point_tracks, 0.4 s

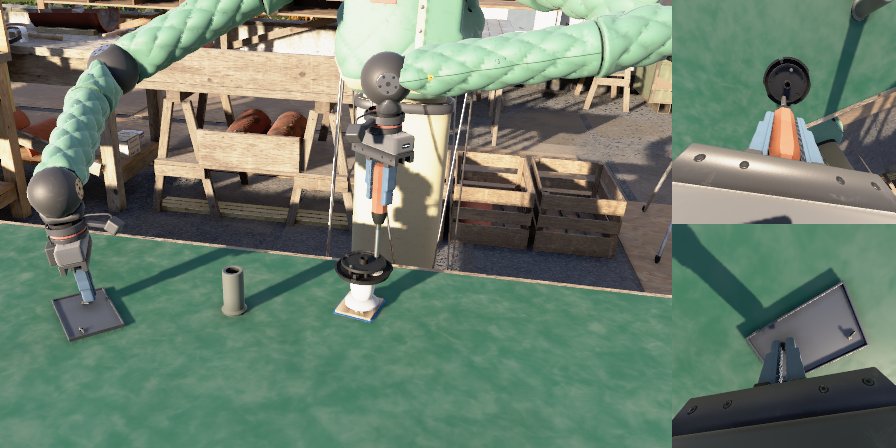R -463 129 1210, 10 89 45, 26 42 -87, 7. L 78 -53 1162, -3 91 41, -63 -34 70, 29. Base. Camera 668, 3 -91 -42
0: (69.3, 235.7, 1.156)
1: (88.2, 288.2, 1.222)
2: (87.2, 295.6, 1.199)
10: (382.5, 129.1, 1.113)
11: (369.3, 189.7, 1.179)
12: (387.7, 198.0, 1.145)
base: (0.000, 0.000, 0.000)

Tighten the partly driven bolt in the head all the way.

0: (69.3, 235.7, 1.156)
1: (88.3, 288.0, 1.223)
2: (87.2, 295.7, 1.198)
10: (382.4, 129.9, 1.113)
11: (374.5, 192.7, 1.170)
12: (382.0, 196.2, 1.156)
